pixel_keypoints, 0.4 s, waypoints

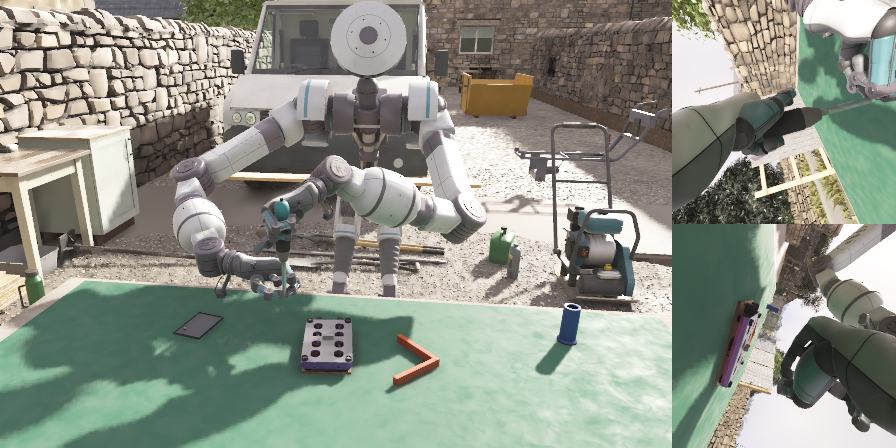R -123 171 1227, 46 43 -78, 89 -25 39, 0, tips 24 49 133, 28 64 135, 9 55 82. L -116 45 1118, 7 67 -74, 100 0 10, 0, tips 84 -118 97, 30 -39 89, 7 -40 73. Base. Camera 689, 0 -95 -33

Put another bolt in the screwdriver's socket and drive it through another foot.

R431567500t501502499i501498498m500500500 L447479502451532502442532502t498500500i501500493m500495498 B500500500
